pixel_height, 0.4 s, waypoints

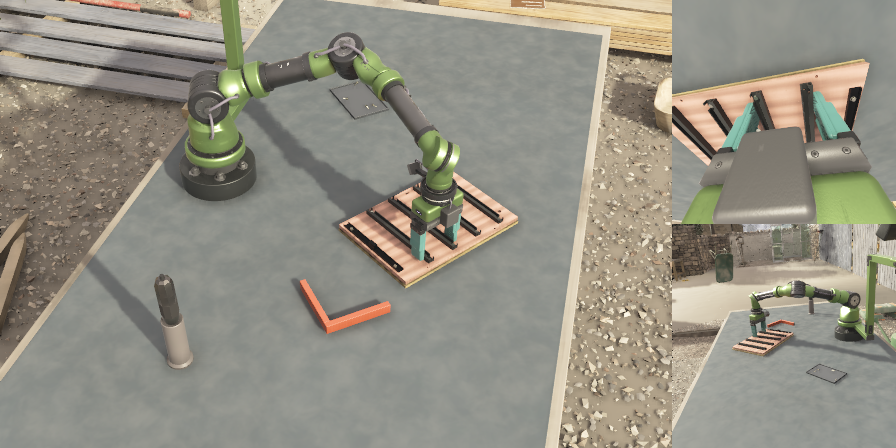R 178 1170 1265, 0 100 0, -80 0 -61, 78. Camera 1203, -1 66 75, 100 2 0

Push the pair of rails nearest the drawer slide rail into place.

R433242033500500500513
